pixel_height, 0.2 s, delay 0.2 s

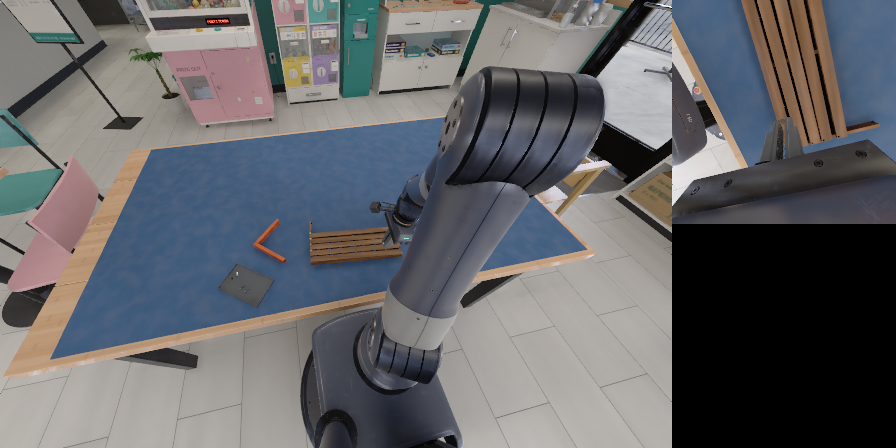R 162 604 381, -18 98 -1, -11 -1 99, 6. Base. Camera 687, 0 80 60, 100 0 0

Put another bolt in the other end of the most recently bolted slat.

R404239071496503512499 B500500500
